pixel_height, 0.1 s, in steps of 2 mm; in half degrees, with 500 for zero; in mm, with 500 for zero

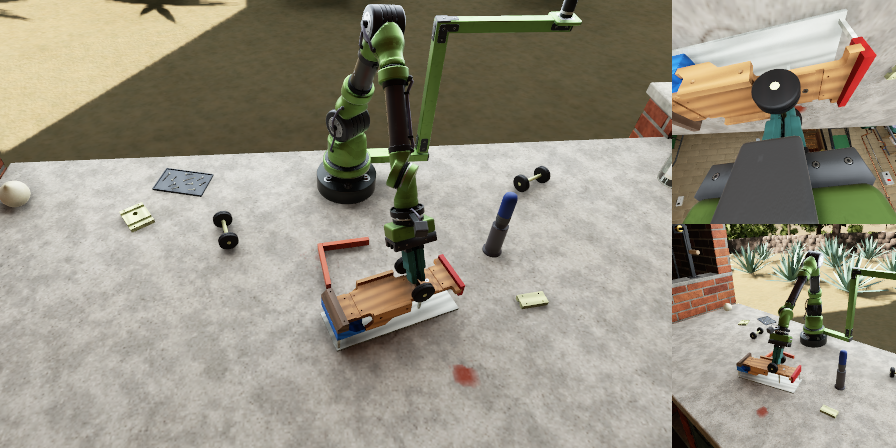R 174 808 639, 18 87 -47, 93 0 36, 9. Camera 1685, 0 71 70, 100 -1 0

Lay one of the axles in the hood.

R415276436500500500492
